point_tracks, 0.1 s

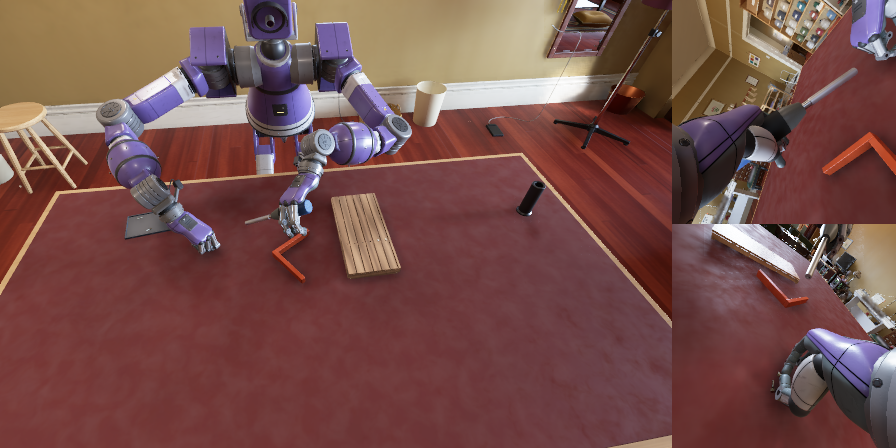R -379 74 1004, -2 69 73, 91 31 -26, 0, tips 18 40 105, 20 53 106, 6 45 63, -10 43 56. L -91 14 867, 17 95 27, 62 -32 72, 0, tips 19 -67 114, 22 -74 125, 5 -43 121, -13 -61 121. Base. Camera 789, 2 -68 -73
0: (194.5, 219.9, 0.917)
1: (203.0, 247.1, 1.007)
2: (208.5, 249.4, 1.001)
3: (0.018, 0.040, 0.105)
4: (0.020, 0.053, 0.106)
5: (0.006, 0.045, 0.063)
6: (-0.010, 0.043, 0.056)
10: (289.3, 182.0, 0.834)
11: (301.6, 227.2, 0.874)
12: (296.1, 229.8, 0.860)
13: (0.019, -0.067, 0.114)
14: (0.022, -0.074, 0.125)
15: (0.005, -0.043, 0.121)
16: (-0.013, -0.061, 0.121)
base: (0.000, 0.000, 0.000)

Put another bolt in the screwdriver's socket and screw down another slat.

0: (193.2, 216.8, 0.908)
1: (201.9, 244.5, 0.998)
2: (207.5, 246.8, 0.993)
3: (0.018, 0.044, 0.104)
4: (0.020, 0.050, 0.104)
5: (0.006, 0.044, 0.064)
6: (-0.010, 0.042, 0.056)
10: (289.3, 181.6, 0.833)
11: (301.5, 226.8, 0.874)
12: (296.0, 229.4, 0.859)
13: (0.022, -0.094, 0.093)
14: (0.022, -0.065, 0.124)
15: (0.005, -0.037, 0.118)
